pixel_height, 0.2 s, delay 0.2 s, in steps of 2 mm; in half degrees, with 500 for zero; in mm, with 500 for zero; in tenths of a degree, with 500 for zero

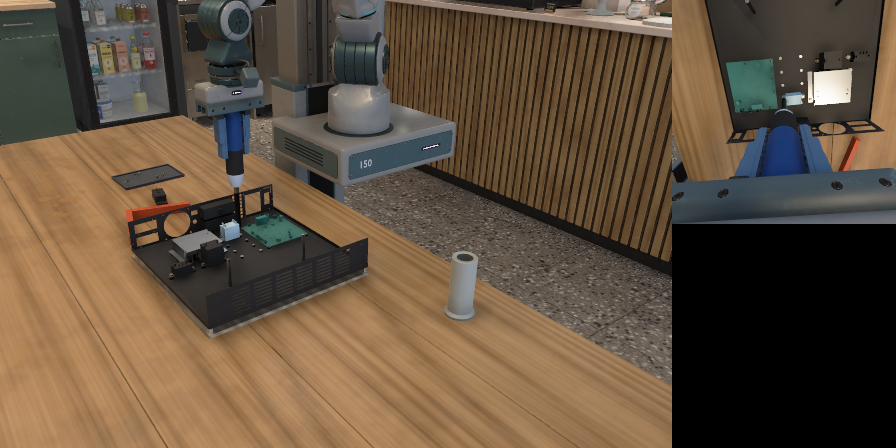R -184 352 1043, -1 100 0, -79 -1 -61, 32. Base. Camera 1304, 0 43 90, 100 0 0

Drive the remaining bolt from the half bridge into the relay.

R233149475500500500490 B500500500
